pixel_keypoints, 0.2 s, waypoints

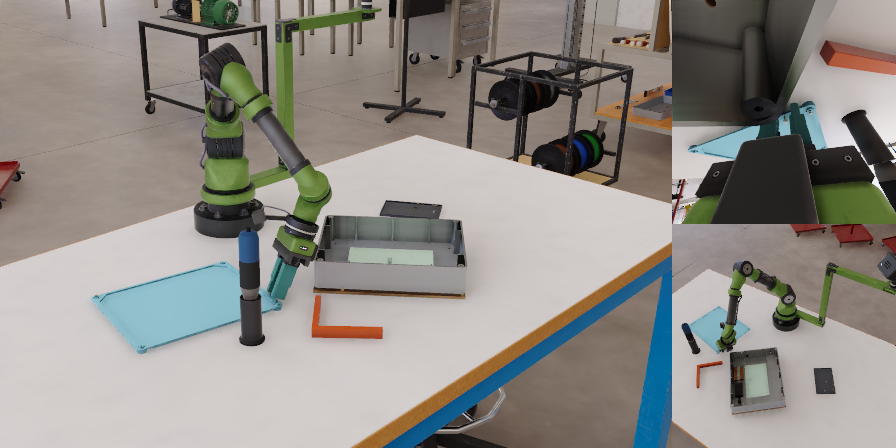R -119 133 1693, -35 92 14, 37 28 -89, 19. Camera 803, 0 -92 -39

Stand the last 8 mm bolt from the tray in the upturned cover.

R459514498438592498443601501
